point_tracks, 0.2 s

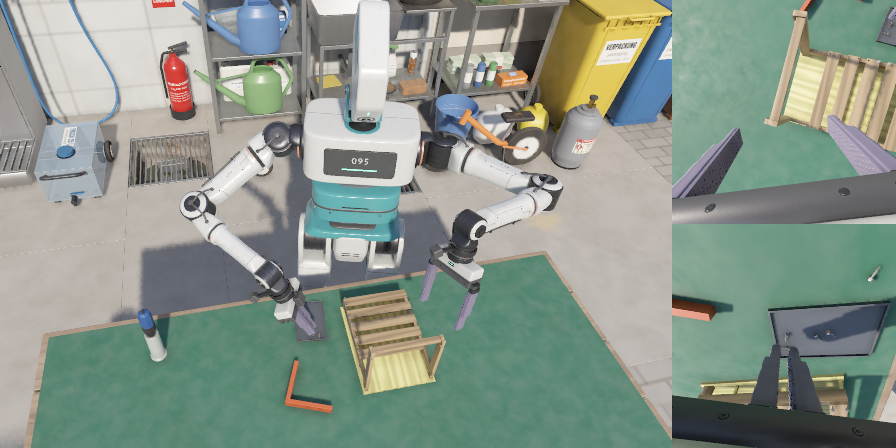R -77 316 1584, 42 68 60, 13 -70 70, 11. L 277 226 1366, -17 87 47, -59 -47 66, 116. Base. Camera 1395, 4 -70 -71
0: (291.2, 303.5, 1.512)
1: (308.8, 331.1, 1.573)
2: (310.5, 322.5, 1.595)
10: (453.3, 271.4, 1.310)
11: (422.5, 294.4, 1.411)
12: (459.7, 324.6, 1.321)
base: (0.000, 0.000, 0.000)

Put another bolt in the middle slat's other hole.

0: (291.0, 304.0, 1.514)
1: (308.6, 331.5, 1.575)
2: (310.2, 323.0, 1.597)
